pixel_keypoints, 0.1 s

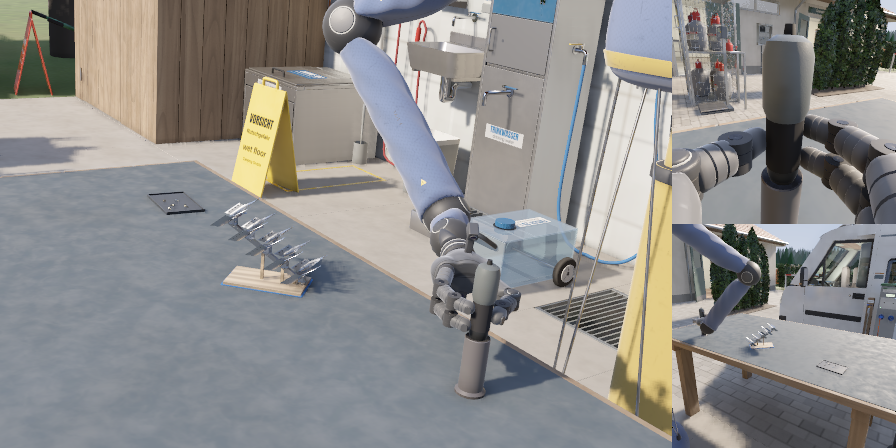R 218 136 1294, 4 41 -91, -100 -6 -7, 25, tips 0 -25 176, 15 23 178, -15 24 178. Base. Camera 657, 8 -94 -32

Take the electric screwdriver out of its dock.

R628574499653629499633628500t500521491i500483494m500485494 B500500500
